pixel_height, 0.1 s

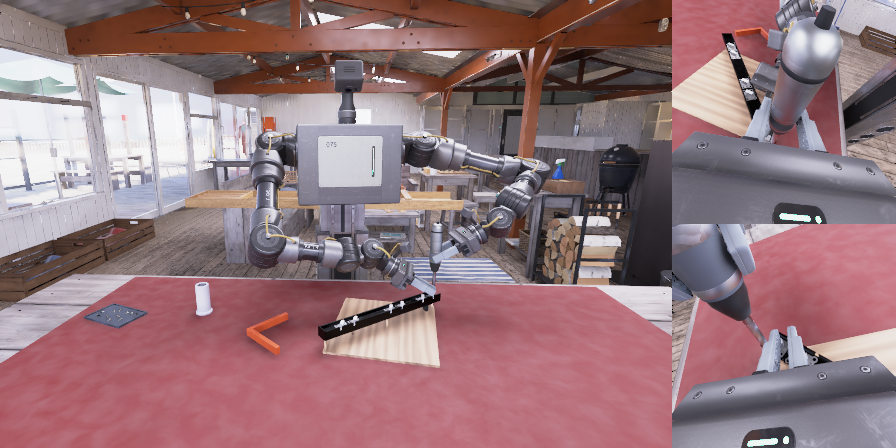R 281 453 1016, 86 47 -21, -23 0 -97, 11. L 295 357 1044, -88 48 -2, -3 0 100, 35. Base. Camera 527, 0 24 97, 100 0 0

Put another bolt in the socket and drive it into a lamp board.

R430291068500500502500 L435252181500500500465 B500500500
